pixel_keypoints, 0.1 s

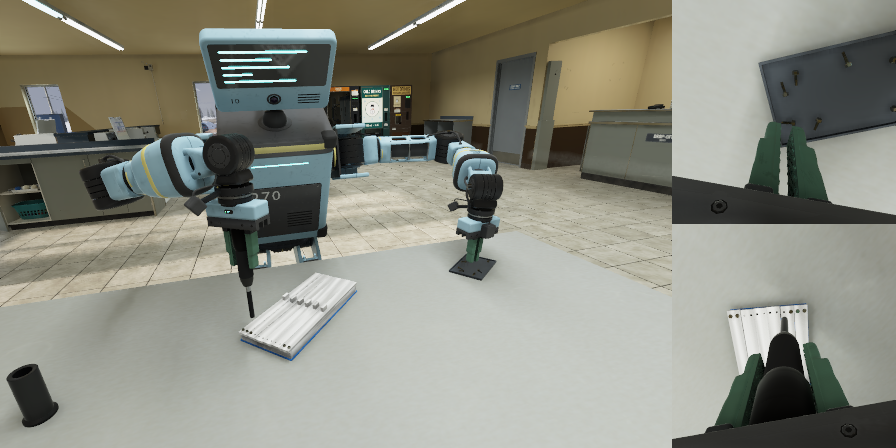R -183 72 653, 4 95 31, -93 -8 36, 34. L 394 95 946, 0 93 37, 91 -15 39, 8. Base. Camera 474, -4 -95 -32

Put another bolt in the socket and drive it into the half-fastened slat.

R400464500412551509404550490 L649494516649550511640553510
